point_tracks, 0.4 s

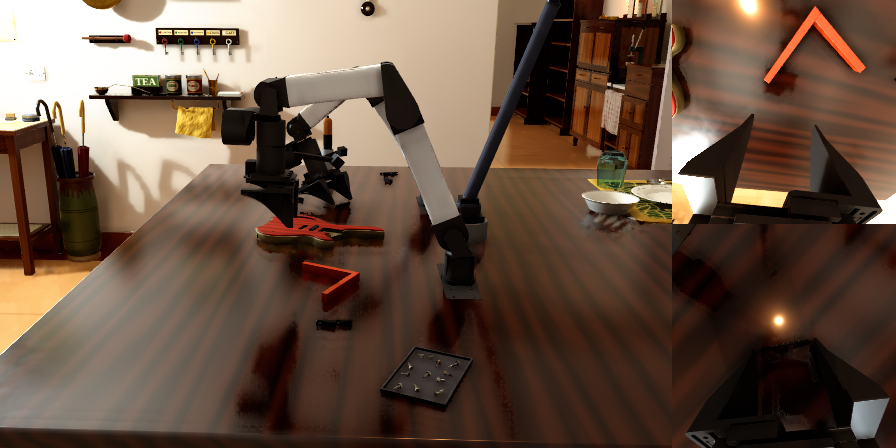R 14 -74 1934, 37 93 -6, -65 21 -73, 75. L -89 -14 1359, -3 96 27, -5 26 -96, 75. Camera 1262, 1 -96 -28
0: (324.6, 158.8, 1.941)
1: (350.4, 194.5, 1.968)
2: (328.9, 200.4, 1.899)
10: (292.1, 157.3, 1.327)
11: (288.4, 222.3, 1.313)
12: (293.6, 210.3, 1.404)

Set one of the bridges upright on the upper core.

0: (324.8, 161.3, 1.943)
1: (350.3, 196.9, 1.970)
2: (328.9, 202.9, 1.901)
10: (292.1, 157.3, 1.327)
11: (288.4, 222.3, 1.313)
12: (293.7, 210.3, 1.404)
